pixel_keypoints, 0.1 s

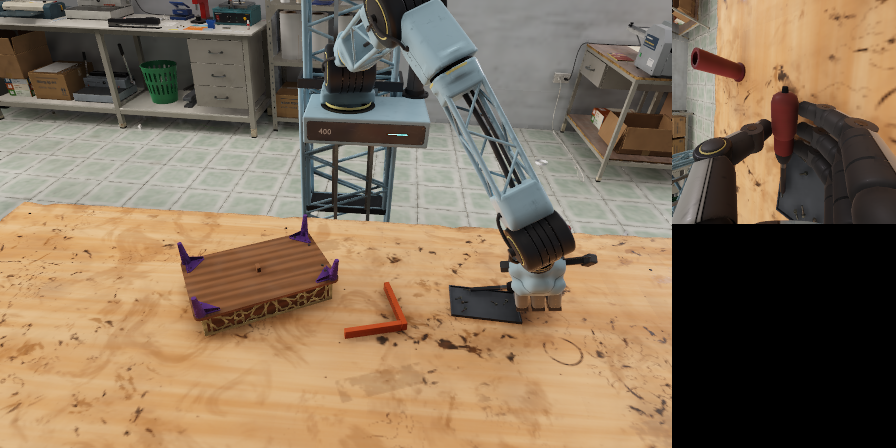R 431 130 972, 35 38 86, -6 92 -38, 29, tips 0 -27 175, 30 25 177, 0 26 177, -30 24 178. Camera 702, 2 -83 -56

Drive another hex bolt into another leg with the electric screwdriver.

R695564501692576498695599504t500520492i500488496m500489496r500491497
